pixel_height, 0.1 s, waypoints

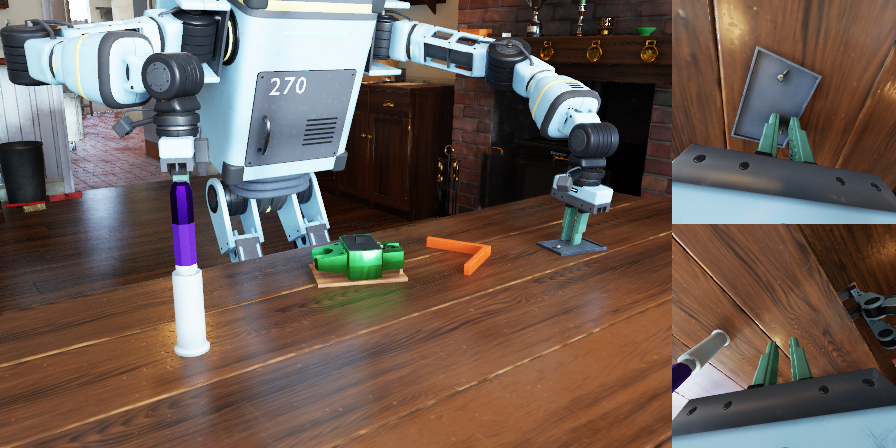R -243 252 960, 0 100 0, -16 0 99, 17. L 493 388 1255, -7 99 11, -50 -13 86, 15. Base. Camera 405, 0 28 96, 100 0 0

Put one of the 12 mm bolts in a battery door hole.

R183210153 L570236017499500499485 B500500500
